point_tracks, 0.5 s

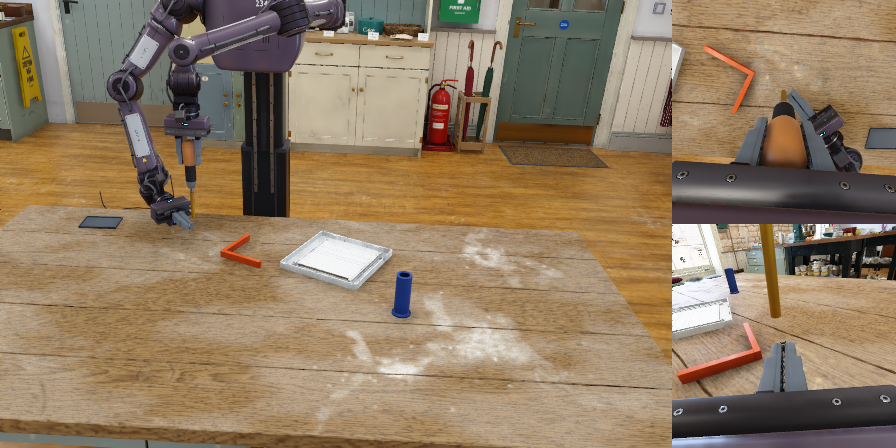R -425 3 1819, 65 46 -60, -75 26 -61, 2. L -395 -173 1710, -4 90 43, -100 -6 3, 35. Base. Camera 862, 4 -91 -42
0: (166.2, 205.3, 1.891)
1: (190.1, 223.0, 1.825)
2: (183.3, 225.0, 1.812)
10: (186.0, 115.5, 1.659)
11: (178.6, 158.4, 1.711)
12: (198.6, 159.6, 1.709)
base: (0.000, 0.000, 0.000)

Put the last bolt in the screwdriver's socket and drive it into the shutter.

0: (170.0, 208.0, 1.875)
1: (194.1, 226.0, 1.810)
2: (187.8, 227.9, 1.797)
10: (185.7, 115.3, 1.659)
11: (180.2, 158.3, 1.711)
12: (196.6, 159.2, 1.709)
